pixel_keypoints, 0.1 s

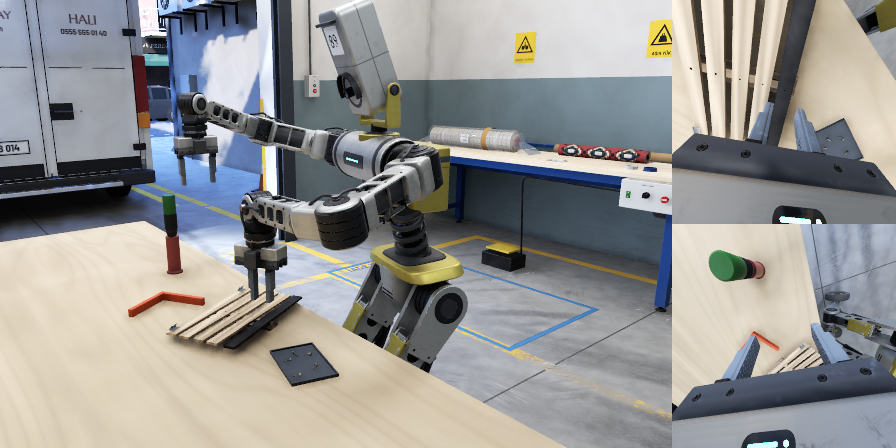R -387 -125 1574, 1 97 24, 86 -14 50, 73. L -167 162 1269, 1 97 24, 91 9 -41, 30. Base. Camera 1306, -1 -97 -24

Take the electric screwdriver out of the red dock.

R346370517332435519365432514 L424529500435607500417602500 B500500500
